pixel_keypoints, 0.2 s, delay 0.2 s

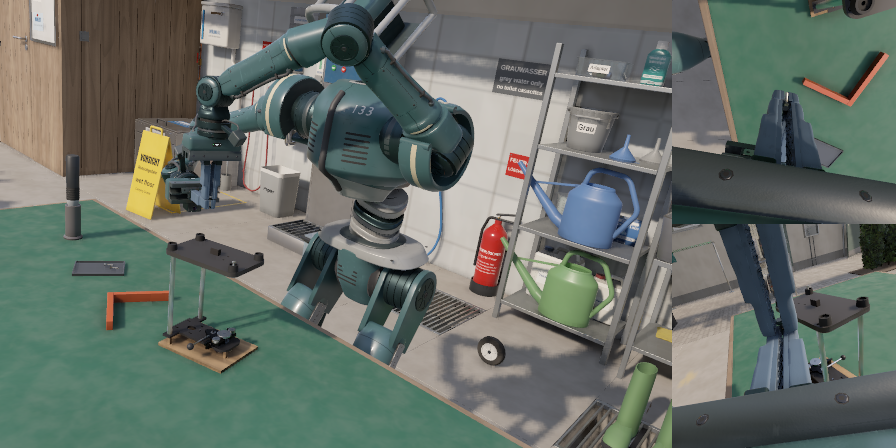R -270 -44 1199, 53 32 -78, -83 6 -55, 2. L -266 -66 1191, -13 95 29, -84 5 -54, 6. Base. Camera 1348, 13 -95 -30

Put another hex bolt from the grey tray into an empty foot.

R353445500379467502365468498 L377367500369452501378452499 B500500500
